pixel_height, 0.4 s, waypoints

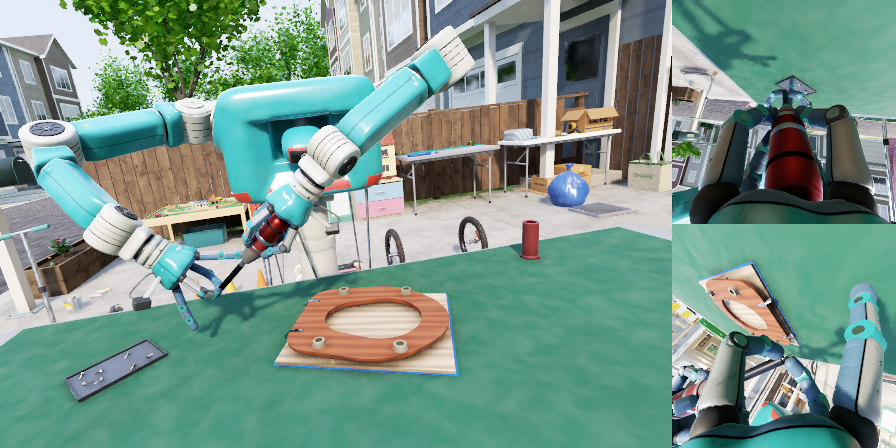R -252 268 618, 69 71 16, -22 0 97, 6, tips 0 -9 110, 85 0 117, 0 10 111, -87 0 116. L -162 180 616, -72 69 5, 51 59 -63, 28, tips 0 24 122, 18 0 122, 0 -18 123, -24 0 122. Base. Camera 382, -3 25 97, 99 12 0

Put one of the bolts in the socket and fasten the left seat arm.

R214288121499499500510t500495501i510500493m500505501r494500496 L262239209498502499485t500471482i464499472m503537472r542499464 B500500500
